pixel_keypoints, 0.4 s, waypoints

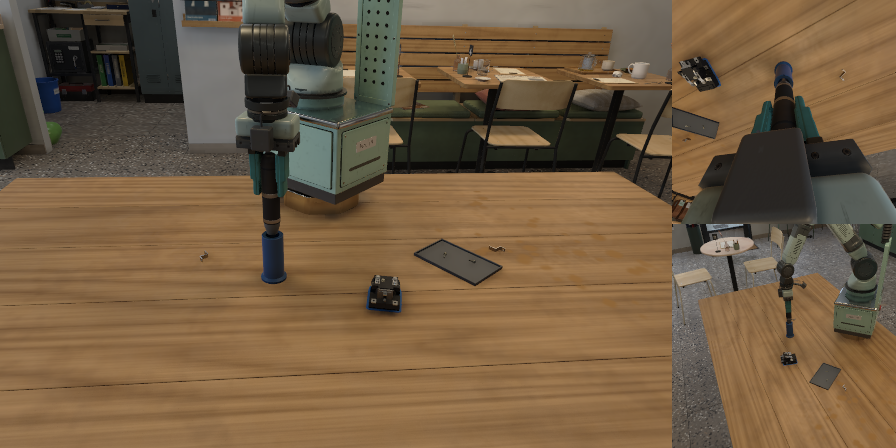R -112 -64 836, -2 89 46, -99 -9 13, 31. Camera 508, 3 -89 -45

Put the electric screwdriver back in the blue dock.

R430342501439445503429444498
